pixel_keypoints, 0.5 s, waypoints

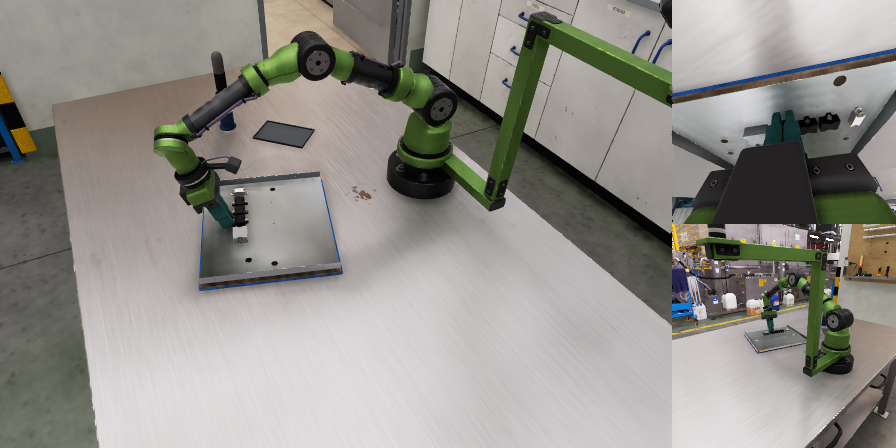R -240 -11 1082, 33 66 68, -16 -67 73, 6. Camera 752, 0 -74 -67

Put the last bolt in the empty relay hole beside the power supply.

R362432500390498498390484502
